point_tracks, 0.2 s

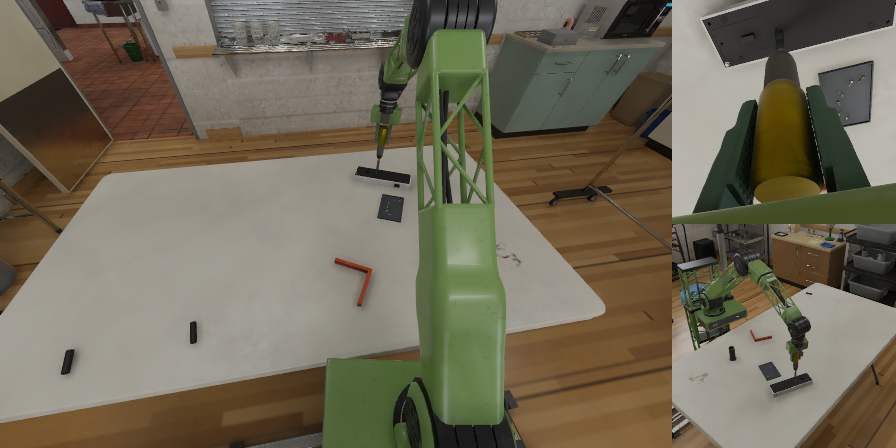R 188 -335 1047, -5 76 65, 96 21 -17, 34. Base. Head 2 48. Camera 747, 0 -67 -74
0: (385.6, 111.8, 0.969)
1: (373.9, 141.1, 1.052)
2: (387.0, 143.1, 1.043)
base: (0.000, 0.000, 0.000)
head: (0.034, 0.836)

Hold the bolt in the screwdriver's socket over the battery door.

0: (385.6, 111.7, 0.969)
1: (375.1, 141.2, 1.051)
2: (385.8, 142.8, 1.043)
